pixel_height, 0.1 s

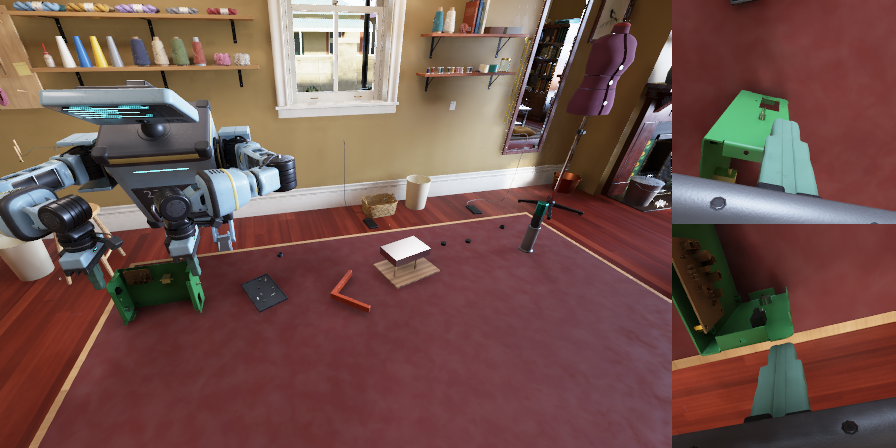R -616 536 599, -3 100 -1, 22 0 -98, 0. L -386 535 651, 3 100 1, 23 0 -97, 0. Base. Camera 688, 0 51 86, 100 0 0

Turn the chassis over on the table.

R101274161502500492501 L196262162498500508501 B500500500
